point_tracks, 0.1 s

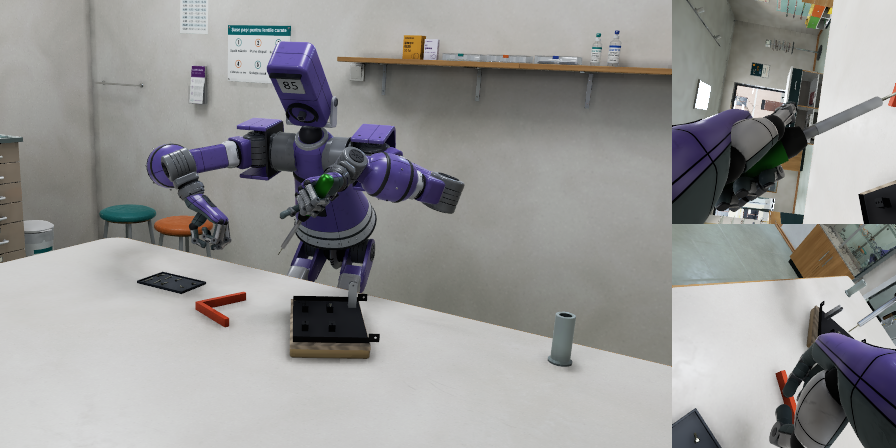R -318 65 1648, -19 98 6, 97 19 -13, 3, tips 17 34 107, 18 60 108, 6 43 74, -10 40 66. L -47 -3 1456, 8 80 -59, 86 25 46, 0, tips 64 -96 79, 21 -31 72, 5 -28 61, -11 -25 58. Base. Camera 1324, 4 -97 -23
0: (214.9, 201.7, 1.640)
1: (201.9, 248.5, 1.649)
2: (210.7, 250.4, 1.646)
3: (0.017, 0.034, 0.107)
4: (0.018, 0.060, 0.108)
5: (0.006, 0.043, 0.074)
6: (-0.010, 0.040, 0.066)
10: (309.8, 179.8, 1.527)
11: (317.2, 223.0, 1.461)
12: (309.3, 220.7, 1.452)
13: (0.064, -0.096, 0.079)
14: (0.021, -0.031, 0.072)
15: (0.005, -0.028, 0.061)
16: (-0.011, -0.025, 0.058)
base: (0.000, 0.000, 0.000)

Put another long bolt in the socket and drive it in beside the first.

0: (207.5, 203.8, 1.636)
1: (196.7, 250.3, 1.656)
2: (204.0, 252.4, 1.646)
4: (0.018, 0.061, 0.108)
5: (0.006, 0.043, 0.075)
10: (314.0, 184.2, 1.517)
11: (330.9, 223.3, 1.445)
12: (322.6, 222.4, 1.436)
13: (0.065, -0.095, 0.080)
14: (0.021, -0.031, 0.067)
15: (0.005, -0.032, 0.059)
16: (-0.011, -0.030, 0.053)
